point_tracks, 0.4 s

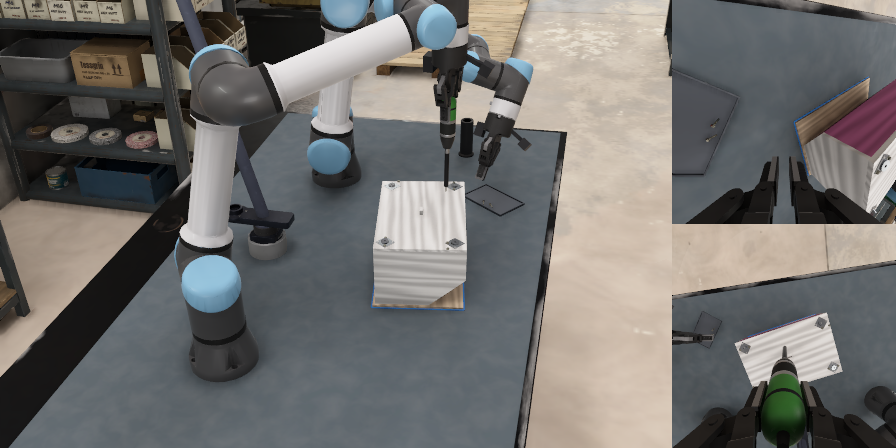R 245 -254 1731, 5 85 53, -43 50 -75, 35. L 388 -141 2092, -32 94 13, -38 0 -92, 11. Camera 1143, -6 -85 -53
0: (448.5, 54.2, 1.668)
1: (451.3, 102.1, 1.752)
2: (443.2, 111.8, 1.711)
10: (497.3, 126.1, 2.077)
11: (480.4, 169.1, 2.078)
12: (482.9, 169.9, 2.107)

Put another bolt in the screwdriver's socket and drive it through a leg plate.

0: (457.7, 76.6, 1.614)
1: (460.9, 126.0, 1.693)
2: (451.7, 134.3, 1.662)
10: (501.1, 137.8, 2.085)
11: (487.5, 180.8, 2.124)
12: (495.8, 179.5, 2.142)
